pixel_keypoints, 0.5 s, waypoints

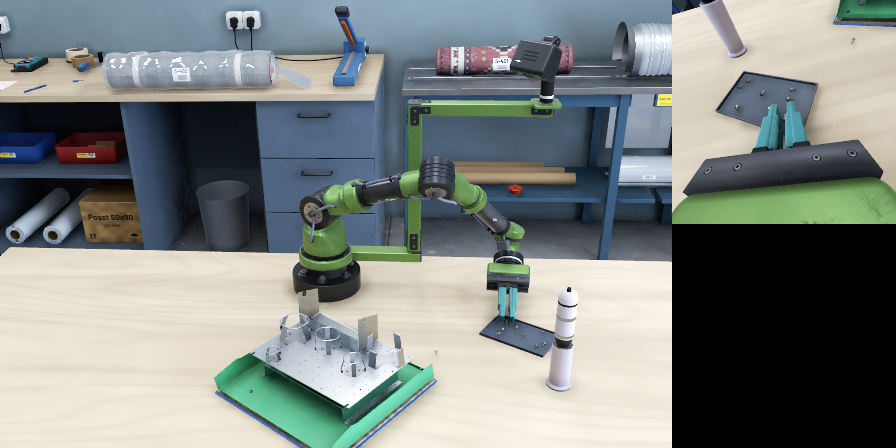R 384 204 1615, -16 82 -55, -98 -5 20, 11. Camera 907, -4 -90 -42

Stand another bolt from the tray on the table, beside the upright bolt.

R670566500673634501664633499
